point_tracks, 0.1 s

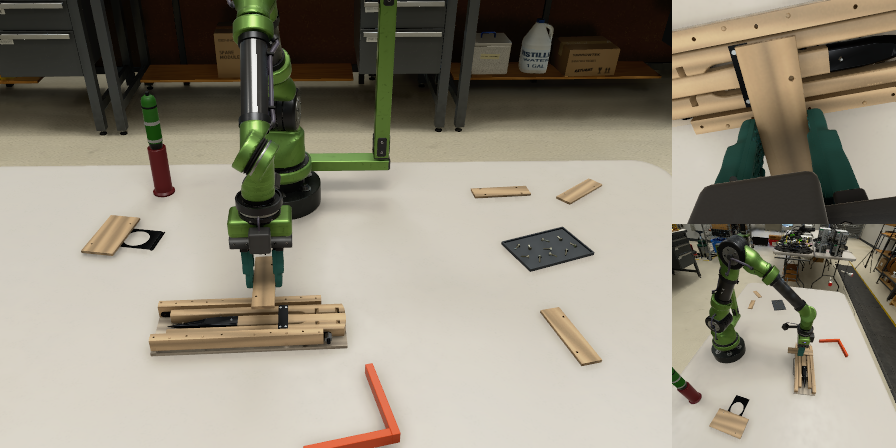R -116 85 1010, -1 83 55, -100 3 -6, 35. Camera 723, 0 -83 -56
0: (258.8, 213.3, 0.943)
1: (280.3, 275.4, 1.011)
2: (246.2, 276.5, 1.008)

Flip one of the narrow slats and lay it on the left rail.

0: (264.1, 223.1, 0.941)
1: (283.4, 284.6, 1.009)
2: (253.0, 285.6, 1.006)
